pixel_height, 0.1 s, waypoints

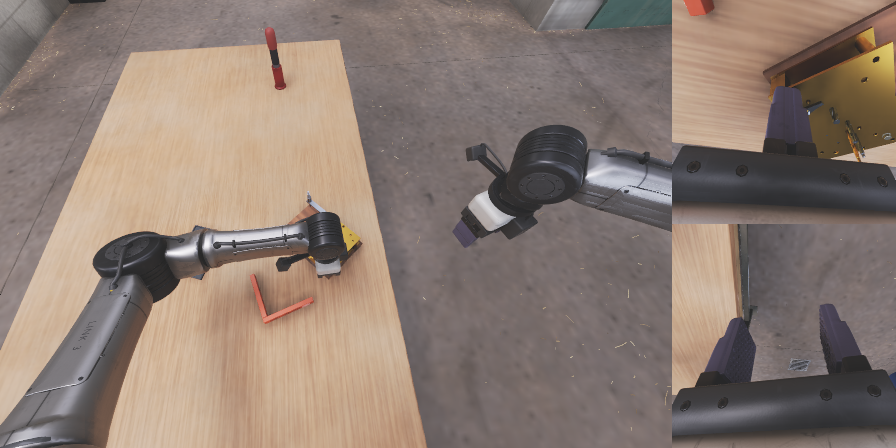R 261 428 218, 0 100 0, 90 0 43, 60. L -22 644 224, 0 100 0, -14 0 99, 0. Base. Head 2 62. Camera 704, 0 88 47, 100 0 0

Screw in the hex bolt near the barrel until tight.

R477228276500500500500 L326265058500601500502 B500500500 E499500
